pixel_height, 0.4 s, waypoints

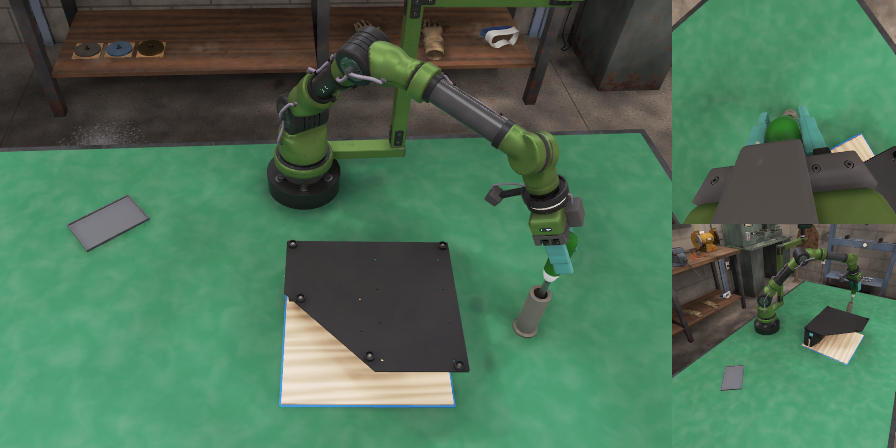R 403 781 647, 44 88 -17, -36 0 -93, 40. Camera 1005, 2 74 67, 100 -3 0

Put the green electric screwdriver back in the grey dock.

R557269186500500500490
